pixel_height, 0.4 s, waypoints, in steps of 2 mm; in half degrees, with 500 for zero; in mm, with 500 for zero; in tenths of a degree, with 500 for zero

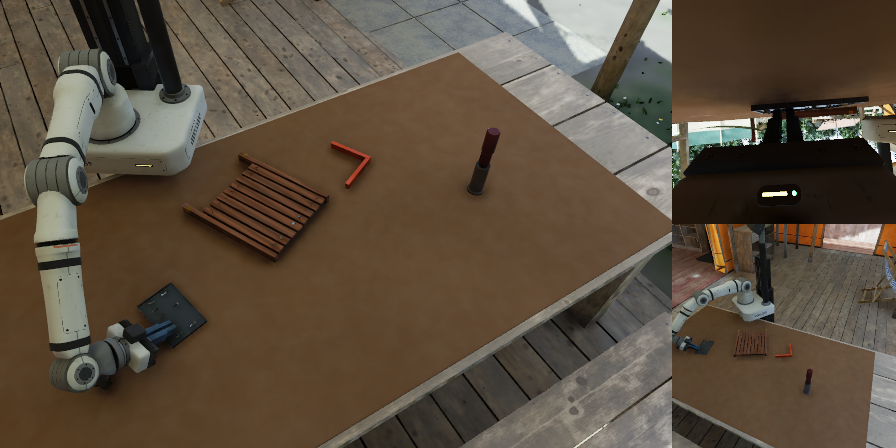R -376 1071 546, 54 50 67, -78 -1 63, 6. Base. Camera 1849, 0 78 62, 100 -1 0

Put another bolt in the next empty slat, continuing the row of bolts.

R168321399500499500494 B501500500
